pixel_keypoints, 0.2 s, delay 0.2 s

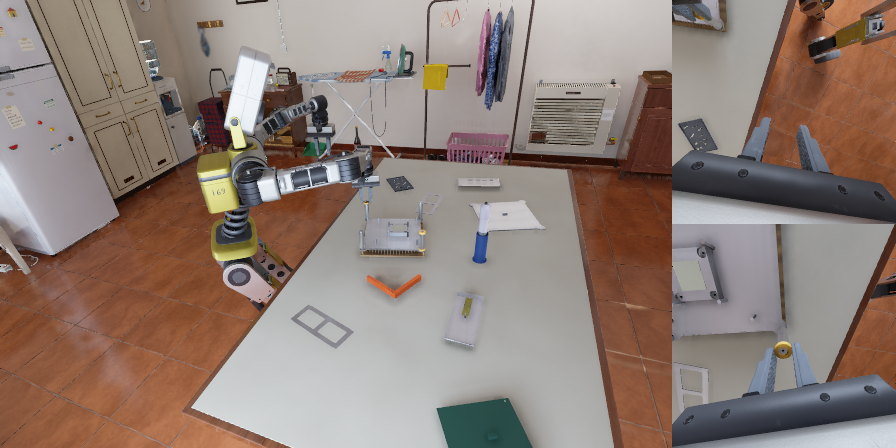R 125 -99 1601, 8 83 55, -100 8 3, 23. L -54 -314 1684, 9 85 52, -96 -7 27, 37. Base. Camera 873, -9 -85 -52

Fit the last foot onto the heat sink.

R528425501536463501522465501
